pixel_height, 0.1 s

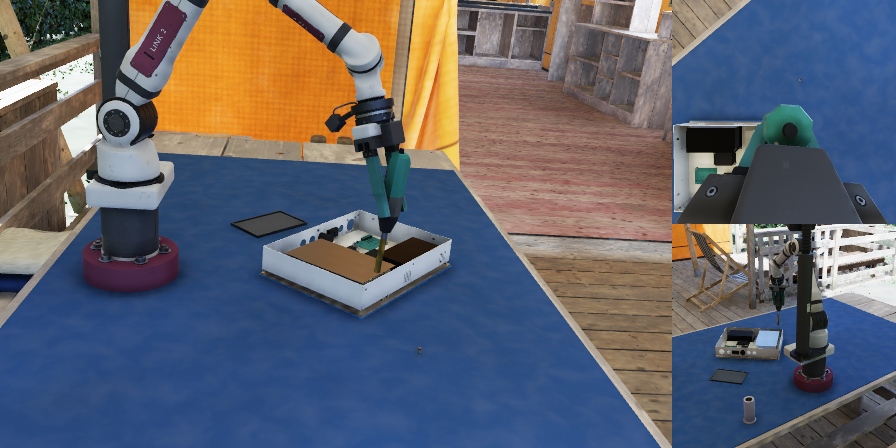R 118 355 1039, 27 93 -23, -67 1 -74, 34. Camera 557, 3 35 94, 100 -8 0

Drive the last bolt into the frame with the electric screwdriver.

R409221194497484496466
